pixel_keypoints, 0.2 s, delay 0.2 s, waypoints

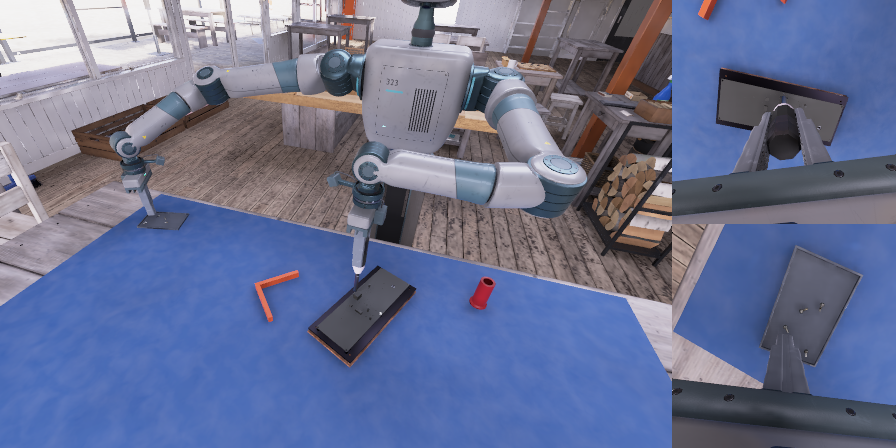R -677 -46 1161, -4 79 61, 18 61 -77, 0. L 60 82 797, -5 79 60, 34 -56 76, 32. Base. Camera 726, 4 -79 -61

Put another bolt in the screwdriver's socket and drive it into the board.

R305437500317477500315482500 L524493510523541504519557514 B500500500
